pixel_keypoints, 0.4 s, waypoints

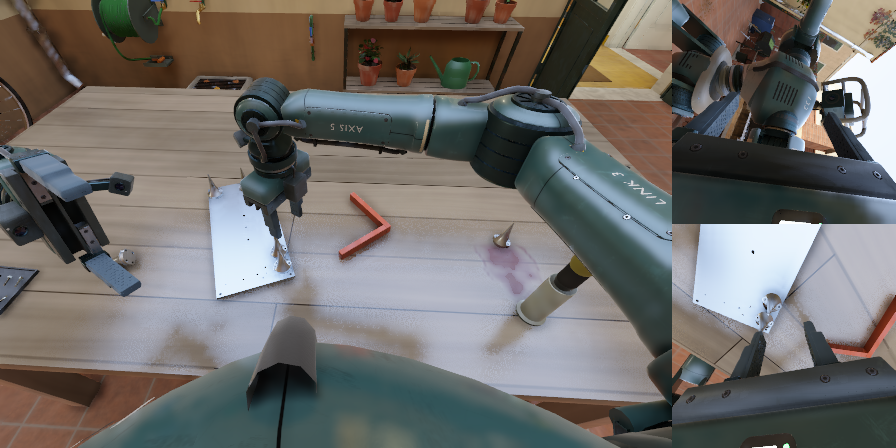R -90 -7 530, 0 66 75, 53 -63 56, 50. L -225 18 283, 84 37 -40, 5 -79 -61, 110. Base. Camera 497, 0 -66 -75

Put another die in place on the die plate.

R542399508534502501535460513 L212464500 B500500500
